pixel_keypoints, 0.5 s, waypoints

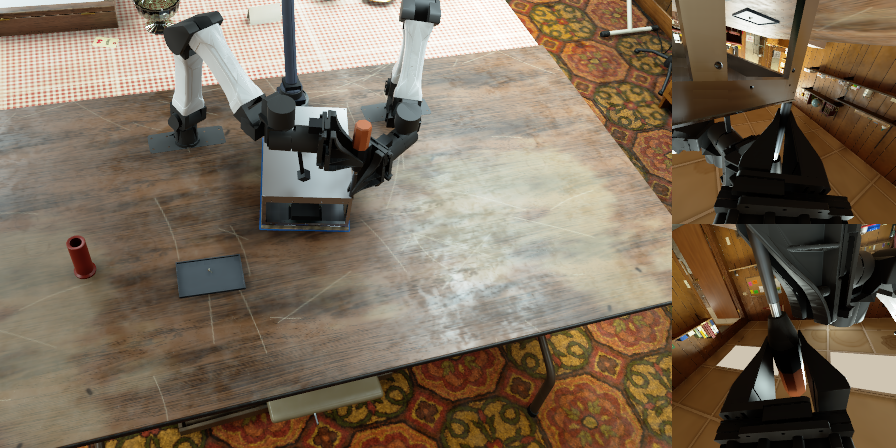R 47 -145 1491, 100 7 6, 1 -77 64, 36. L 39 -80 1571, -69 59 -42, 72 57 -38, 10. Camera 2071, 9 -62 -78

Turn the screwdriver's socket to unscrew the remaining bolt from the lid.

R466394500521412502520389498 L536393507520450503511445498
